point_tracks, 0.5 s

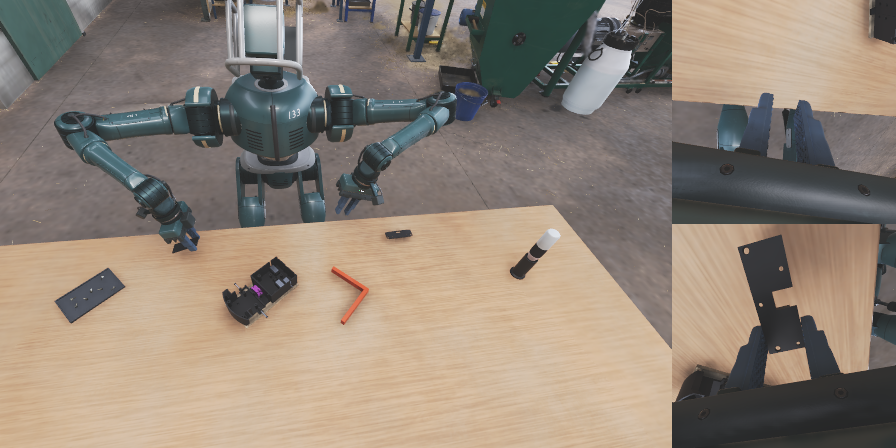R -425 53 952, 16 62 77, -8 -77 63, 32. L 22 -43 978, -42 64 65, -88 -11 -46, 21. Base. Camera 863, 6 -65 -75
0: (170.2, 215.3, 0.859)
1: (190.8, 248.0, 0.935)
2: (194.3, 234.0, 0.968)
10: (360.5, 180.6, 0.900)
11: (336.3, 208.0, 0.968)
12: (348.0, 209.8, 0.987)
base: (0.000, 0.000, 0.000)

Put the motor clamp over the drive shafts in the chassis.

0: (185.6, 211.8, 0.852)
1: (218.9, 239.5, 0.921)
2: (220.7, 226.8, 0.951)
10: (359.5, 187.0, 0.907)
11: (326.2, 209.5, 0.950)
12: (335.3, 212.5, 0.980)
